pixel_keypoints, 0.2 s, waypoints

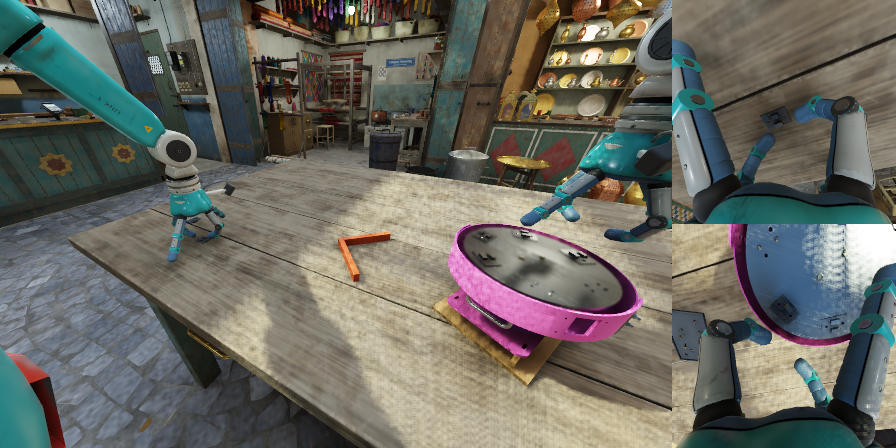R 357 7 316, -4 89 45, -5 -46 89, 38, tips 0 -26 111, 97 0 108, 0 26 112, -96 0 108. L -332 33 556, -2 86 50, 99 7 -8, 33, tips 0 23 111, 96 0 109, 0 -23 111, -96 0 109. Base. Head 35 30. Camera 317, 0 -87 -50

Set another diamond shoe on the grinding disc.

R806371500772521507731493494t500500501i499500500m500500500r500500500 L350451514374522497357514524t500500500i500500500m500501500r500500500 E499500
